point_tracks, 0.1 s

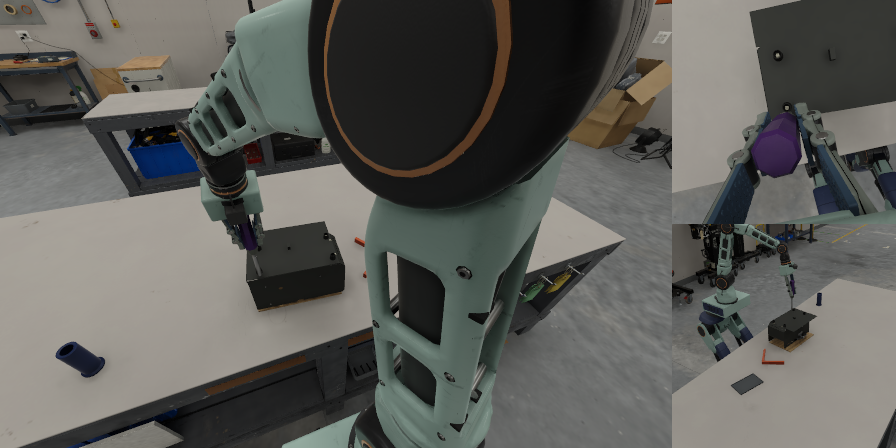R -203 35 587, -9 57 81, 95 -21 25, 28. Base. Camera 691, 0 -76 -65
0: (236.4, 205.5, 0.489)
1: (237.7, 240.1, 0.581)
2: (258.7, 235.6, 0.593)
base: (0.000, 0.000, 0.000)

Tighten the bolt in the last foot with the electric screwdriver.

0: (236.4, 204.9, 0.489)
1: (243.8, 238.3, 0.584)
2: (252.8, 236.3, 0.590)
